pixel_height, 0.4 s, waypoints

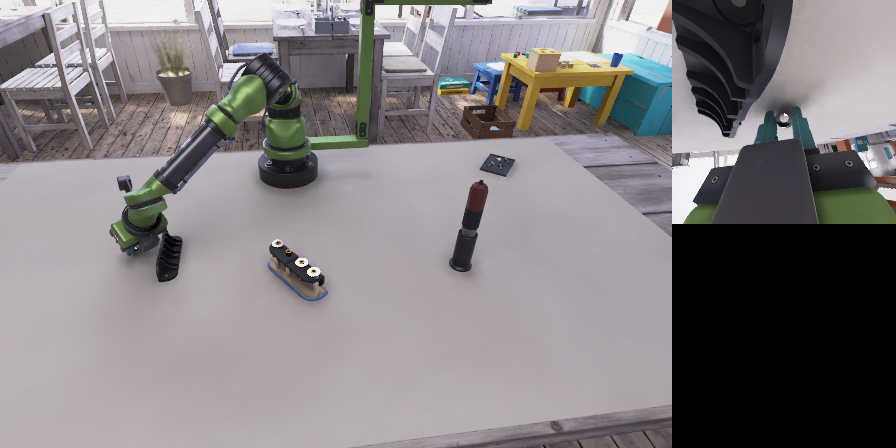R -434 585 706, -46 79 40, -66 0 -75, 25. Camera 604, 1 60 80, 100 -1 0

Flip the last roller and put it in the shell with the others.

R134242023489500487496
